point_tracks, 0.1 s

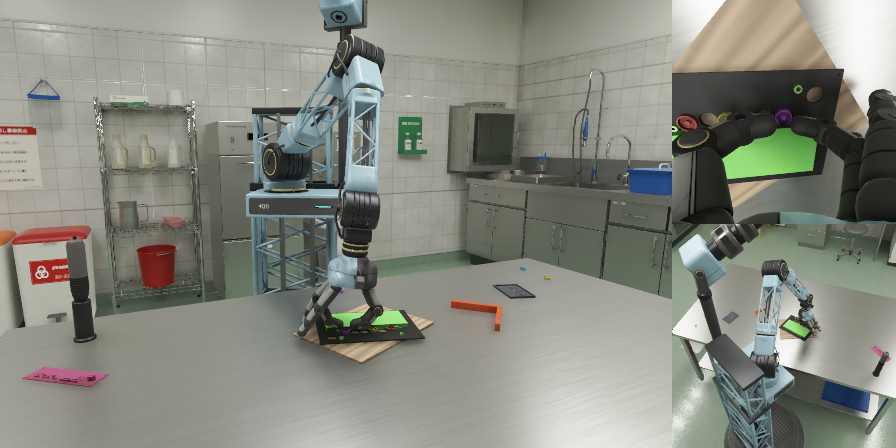R 24 241 1046, -10 98 16, -99 -9 -9, 14, tips 0 -20 158, 30 103 174, 0 17 160, -30 95 176. Base. Camera 444, 0 -98 -17
0: (350.9, 276.8, 1.026)
1: (352.4, 326.7, 1.047)
2: (338.1, 325.7, 1.044)
3: (0.000, -0.020, 0.158)
4: (0.030, 0.103, 0.174)
5: (0.000, 0.017, 0.160)
6: (-0.030, 0.095, 0.176)
base: (0.000, 0.000, 0.000)

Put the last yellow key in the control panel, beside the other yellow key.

0: (350.6, 276.7, 1.027)
1: (353.4, 326.6, 1.048)
2: (336.5, 325.4, 1.045)
3: (0.000, -0.023, 0.158)
4: (0.030, 0.116, 0.165)
5: (0.000, 0.021, 0.160)
6: (-0.030, 0.115, 0.165)
